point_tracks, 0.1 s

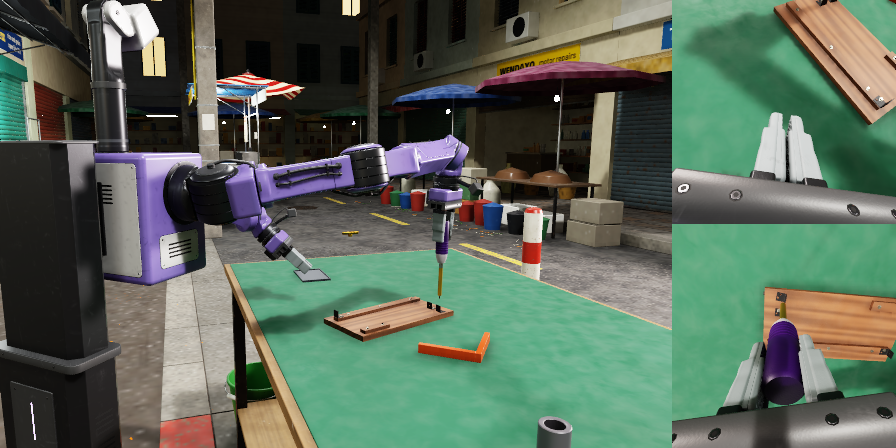R 270 31 1307, -5 98 18, -62 11 -78, 31. L -85 121 1431, 74 67 4, -8 15 -99, 7. Base. Camera 1203, 0 -99 -15
0: (445.3, 188.4, 1.285)
1: (445.4, 233.9, 1.327)
2: (436.3, 236.4, 1.287)
10: (272.7, 237.5, 1.426)
11: (303.9, 267.4, 1.418)
12: (305.3, 265.2, 1.444)
base: (0.000, 0.000, 0.000)

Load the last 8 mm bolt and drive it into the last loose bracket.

0: (446.7, 192.9, 1.285)
1: (447.0, 238.4, 1.323)
2: (439.6, 240.9, 1.290)
10: (272.6, 237.5, 1.427)
11: (303.8, 267.5, 1.418)
12: (305.2, 265.1, 1.445)
